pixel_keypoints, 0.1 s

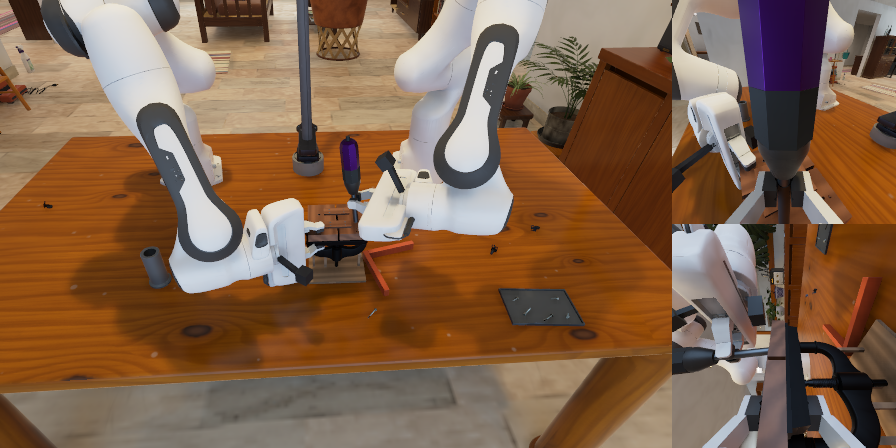R -37 26 821, 91 -25 33, -2 78 63, 34. L 41 -48 795, -93 -11 35, 34 -61 72, 11. Camera 669, 1 -78 -63

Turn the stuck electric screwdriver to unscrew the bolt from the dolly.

R426540500481511513481522487 L578462519519457495517466504
